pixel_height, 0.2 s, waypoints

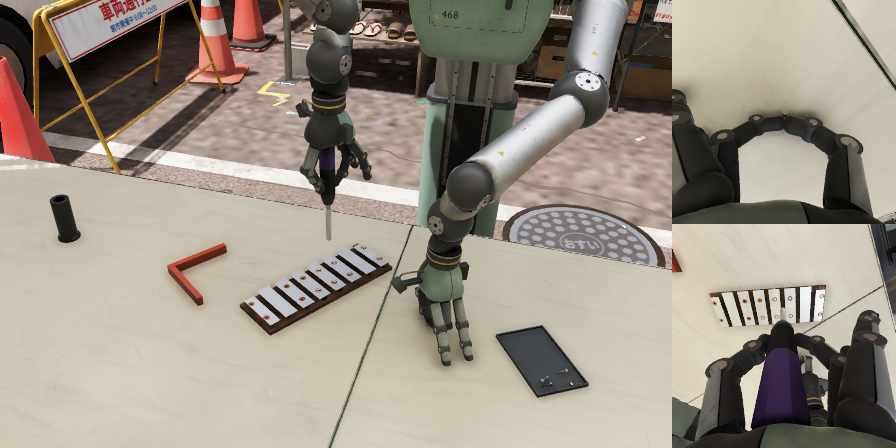R -10 589 1026, 0 100 0, 76 0 65, 22, tips 0 -22 144, 23 87 142, 0 17 145, -23 78 145. L 183 808 872, -5 100 -3, -33 1 95, 0, tips 0 8 129, 23 -102 129, 0 -6 131, -23 -99 132. Base. Camera 808, 0 56 83, 100 -1 0

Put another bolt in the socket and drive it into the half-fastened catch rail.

R328180220500500500485t500523491i500502498m500465480 L430325000501500501500t500498498i500504504m500505497r500499500 B500500500
